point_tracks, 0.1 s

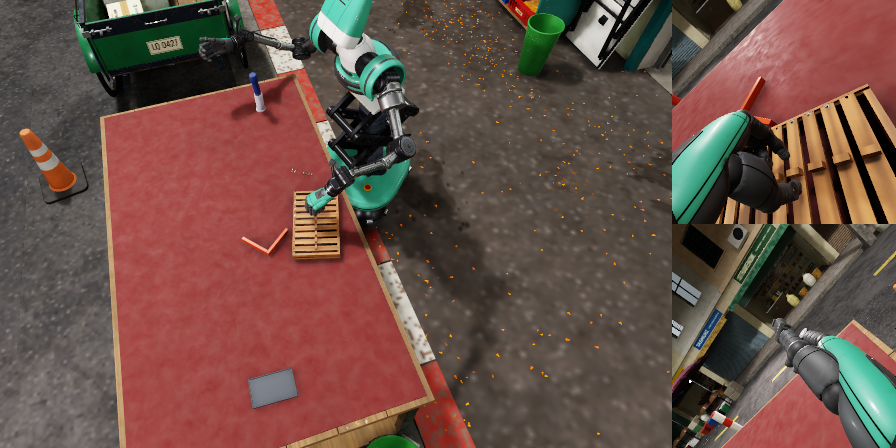R -546 -741 2085, -13 80 -59, -99 -11 6, 0, tips 64 96 80, 23 80 105, 5 84 111, -13 78 105, -32 68 91. L -82 -53 1881, -4 57 82, 96 -20 19, 15, tips 15 -25 125, 16 -66 125, 6 -43 74, -10 -40 66, -21 -39 60. Base. Camera 1579, -2 -56 -83
0: (218.2, 39.0, 2.155)
1: (213.0, 54.8, 2.084)
2: (208.6, 54.4, 2.085)
3: (0.064, 0.096, 0.080)
4: (0.023, 0.080, 0.105)
5: (0.005, 0.084, 0.111)
6: (-0.013, 0.078, 0.105)
7: (-0.032, 0.068, 0.091)
10: (314.7, 190.7, 1.782)
11: (318.7, 208.8, 1.884)
12: (310.2, 210.5, 1.877)
13: (0.015, -0.025, 0.125)
14: (0.016, -0.066, 0.125)
15: (0.006, -0.043, 0.074)
16: (-0.010, -0.040, 0.066)
17: (-0.021, -0.039, 0.060)
base: (0.000, 0.000, 0.000)

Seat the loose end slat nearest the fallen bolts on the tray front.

0: (218.2, 38.9, 2.155)
1: (213.0, 54.7, 2.084)
2: (208.6, 54.3, 2.085)
3: (0.065, 0.096, 0.080)
4: (0.023, 0.079, 0.105)
10: (314.2, 185.1, 1.754)
11: (318.1, 203.8, 1.856)
12: (309.7, 205.5, 1.850)
13: (0.015, -0.027, 0.124)
14: (0.015, -0.067, 0.125)
16: (-0.010, -0.041, 0.065)
17: (-0.022, -0.039, 0.059)
